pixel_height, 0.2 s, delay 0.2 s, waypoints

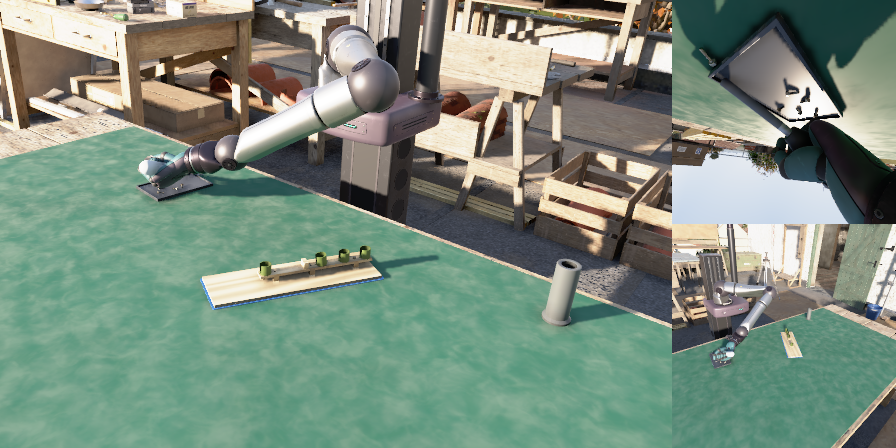R -415 525 1355, -86 -29 42, -41 89 -22, 0, tips 35 65 102, 20 38 68, 6 36 68, -9 31 64, -22 30 61. Base. Camera 604, 2 44 90, 100 -5 0

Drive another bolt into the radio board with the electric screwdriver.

R141151088501503510500t498504498i502508486m500508488r498511491l501510487 B500500500
